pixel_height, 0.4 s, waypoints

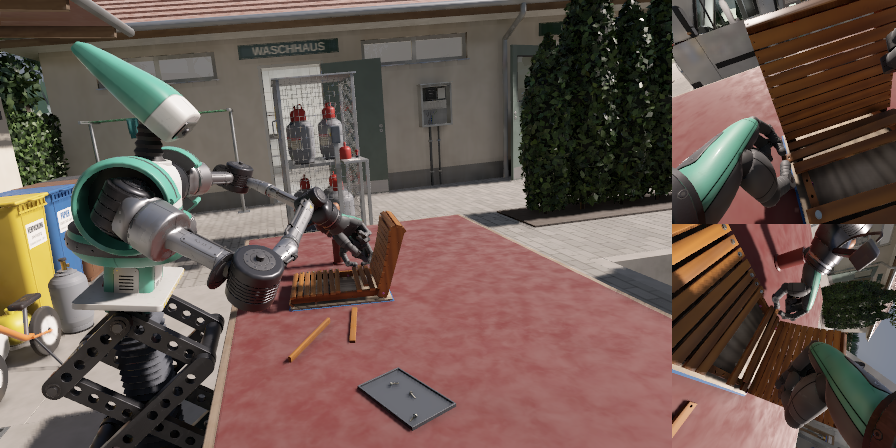R 42 367 1165, 58 78 -21, 20 11 97, 0, tips 21 44 80, 18 46 124, 6 43 74, -10 40 66, -22 38 60. L 32 452 1336, 9 92 -38, -99 5 -11, 2, tips 18 -34 106, 19 -57 108, 7 -45 63, -10 -43 56, -22 -42 51. Base. Camera 481, -2 22 97, 100 9 0

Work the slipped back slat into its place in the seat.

Rt499501500i499501500m500500500r500500500l500500500 L359267029500500500498t500496497i501504497m500501501r500500500l501501500 B500500500
